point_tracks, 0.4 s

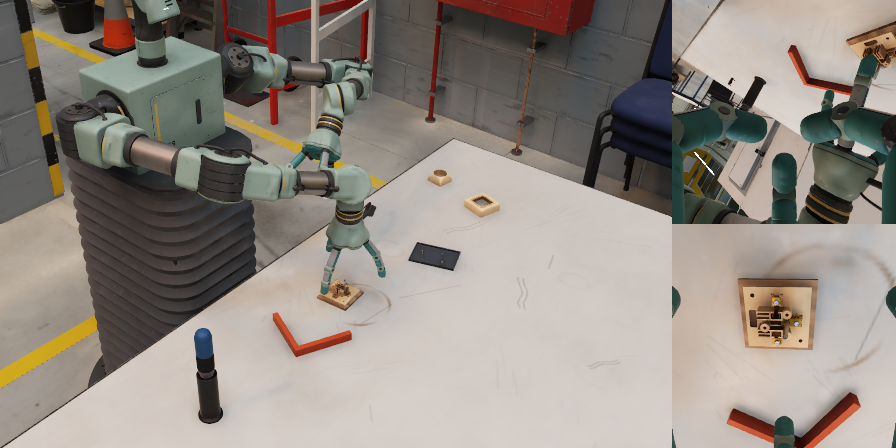R 22 102 1851, -4 78 62, 43 57 -70, 142, tips 0 -83 146, 71 41 146, -71 41 146. L -63 -76 1890, -29 93 -23, 61 37 70, 26, tips 0 21 132, 19 -10 132, -18 -10 133. Base. Camera 1204, 2 -83 -56
0: (347.3, 226.6, 1.777)
1: (329.3, 246.7, 1.907)
2: (360.7, 290.7, 1.795)
3: (0.000, -0.083, 0.146)
4: (0.071, 0.041, 0.146)
5: (-0.071, 0.041, 0.146)
10: (323.1, 143.1, 1.918)
11: (314.0, 194.0, 1.907)
12: (301.4, 186.0, 1.874)
13: (0.000, 0.021, 0.132)
14: (0.019, -0.010, 0.132)
15: (-0.018, -0.010, 0.133)
base: (0.000, 0.000, 0.000)

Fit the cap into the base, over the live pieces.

0: (346.7, 221.7, 1.768)
1: (328.6, 242.2, 1.899)
2: (360.2, 286.1, 1.786)
3: (0.000, -0.082, 0.146)
10: (323.1, 143.0, 1.918)
11: (314.0, 193.9, 1.907)
12: (301.4, 186.0, 1.874)
14: (0.019, -0.011, 0.132)
